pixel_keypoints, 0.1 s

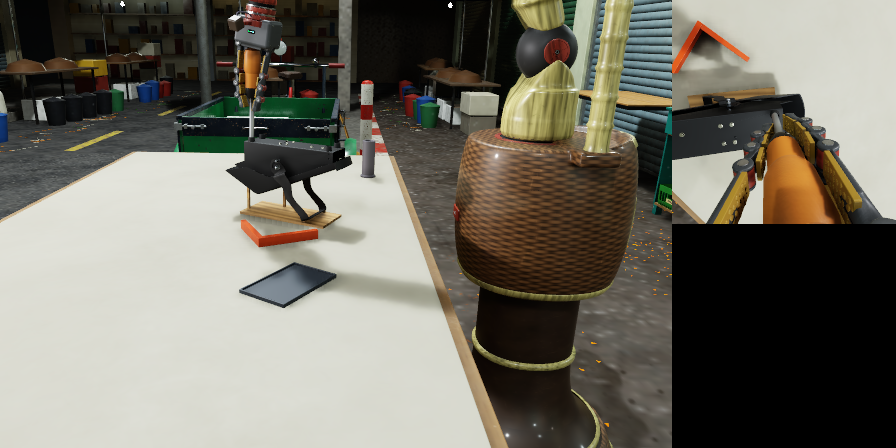R -195 -280 1253, -18 91 37, -88 -32 36, 28. Base. Camera 400, 1 -95 -31

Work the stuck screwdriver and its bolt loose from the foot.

R424240500418322507409316500 B500500500
